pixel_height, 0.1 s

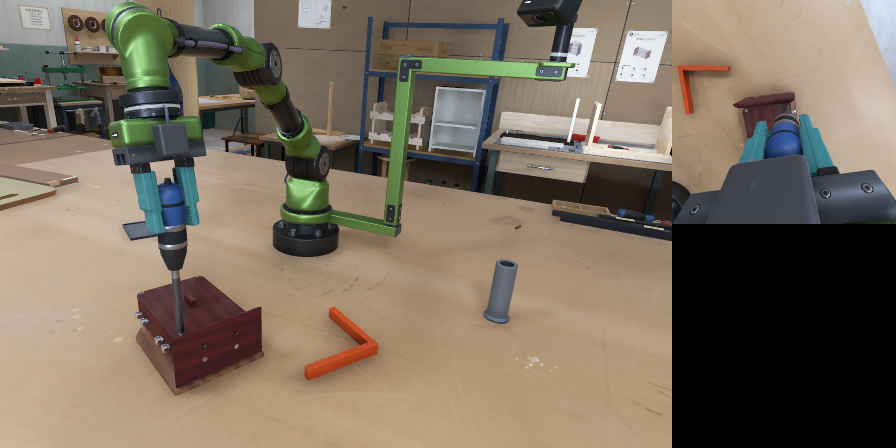R -195 198 523, 15 98 -15, -71 0 -70, 35. Camera 450, 2 35 94, 100 -5 0

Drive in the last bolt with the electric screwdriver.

R173218252500500500491
